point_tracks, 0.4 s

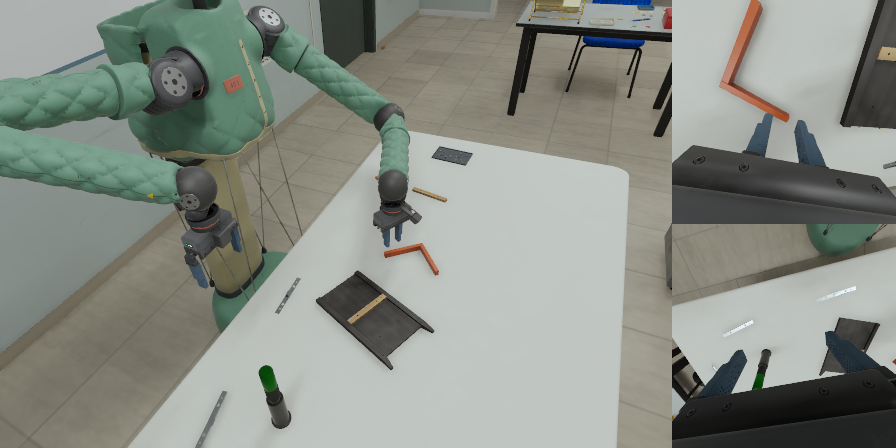R -259 90 977, 7 76 65, 46 -60 65, 110. L 175 49 1352, 7 76 65, -85 39 -36, 32. Camera 1011, -8 -76 -65
0: (205.2, 222.6, 0.899)
1: (200.3, 283.1, 0.935)
2: (237.2, 244.6, 1.019)
10: (391.7, 208.8, 1.274)
11: (384.5, 242.3, 1.342)
12: (398.0, 235.6, 1.361)

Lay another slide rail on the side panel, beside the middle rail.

0: (205.3, 222.4, 0.899)
1: (200.3, 282.9, 0.935)
2: (237.2, 244.5, 1.019)
10: (400.4, 191.3, 1.329)
11: (391.3, 221.2, 1.409)
12: (407.6, 221.0, 1.404)
